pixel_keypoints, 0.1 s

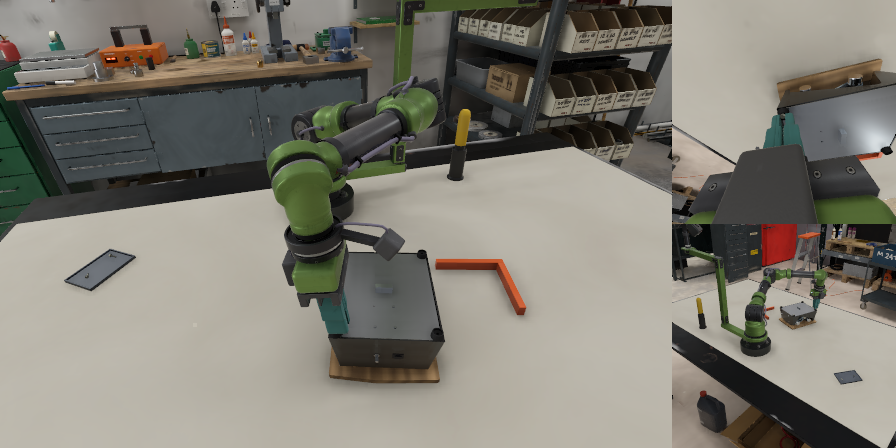R 2 131 502, 19 84 51, 13 -54 83, 6. Camera 505, -4 -83 -56

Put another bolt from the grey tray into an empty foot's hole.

R487537500500651507502634497
